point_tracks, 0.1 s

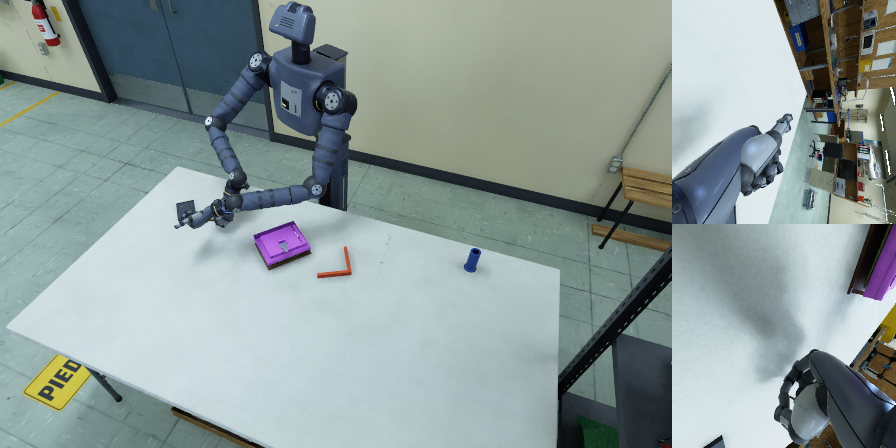R -523 -10 1768, -86 44 25, 43 90 -10, 0, tips 18 39 106, 20 50 107, 7 45 62, -10 43 56, -22 42 51. L -601 -46 1583, -94 -34 9, 34 -94 1, 0, tips 65 -95 80, 22 -32 66, 5 -29 64, -12 -30 65, -28 -40 73. Base. Camera 2042, 0 -70 -71
0: (234.5, 207.8, 1.737)
1: (210.9, 218.4, 1.769)
2: (212.8, 222.6, 1.767)
3: (0.018, 0.039, 0.106)
4: (0.020, 0.050, 0.107)
5: (0.007, 0.045, 0.062)
6: (-0.010, 0.043, 0.056)
7: (-0.022, 0.042, 0.051)
10: (205.6, 221.6, 1.572)
11: (177.8, 208.5, 1.583)
12: (176.0, 213.5, 1.582)
13: (0.065, -0.095, 0.080)
14: (0.022, -0.032, 0.066)
15: (0.005, -0.029, 0.064)
16: (-0.012, -0.030, 0.065)
17: (-0.028, -0.040, 0.073)
base: (0.000, 0.000, 0.000)

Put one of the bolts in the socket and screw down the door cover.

0: (234.5, 207.8, 1.737)
1: (211.0, 218.4, 1.769)
2: (212.8, 222.6, 1.767)
3: (0.018, 0.043, 0.104)
4: (0.020, 0.046, 0.105)
6: (-0.010, 0.044, 0.056)
7: (-0.021, 0.041, 0.051)
10: (204.7, 221.2, 1.564)
11: (176.8, 208.2, 1.576)
12: (175.0, 213.1, 1.576)
13: (0.063, -0.096, 0.080)
14: (0.022, -0.035, 0.062)
15: (0.006, -0.033, 0.058)
16: (-0.012, -0.031, 0.062)
17: (-0.028, -0.040, 0.071)
